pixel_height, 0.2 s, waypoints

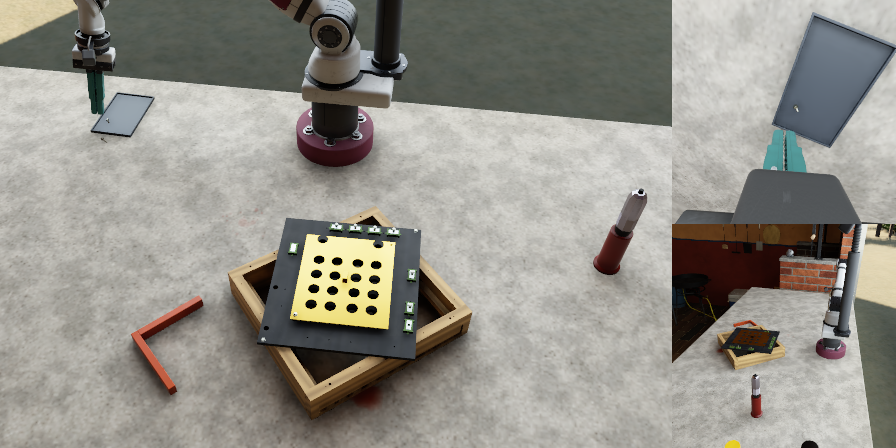R -529 909 1194, -14 97 -20, 99 16 6, 2. Camera 966, 0 73 68, 100 0 0

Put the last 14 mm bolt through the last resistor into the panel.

R097108057504471504505
